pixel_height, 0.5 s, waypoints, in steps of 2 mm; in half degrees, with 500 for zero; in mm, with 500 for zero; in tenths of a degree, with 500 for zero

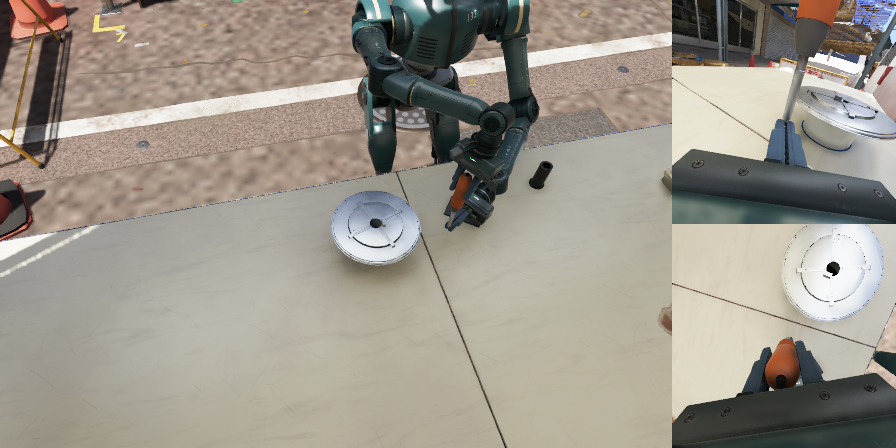R 313 890 710, -19 97 -18, -68 0 73, 32. L 325 1062 720, -73 12 -67, -68 0 74, 2. Base. Camera 1914, 0 83 56, 100 0 0

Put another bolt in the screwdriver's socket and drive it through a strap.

R460189512499500500468 L450224429500500500499 B500500500
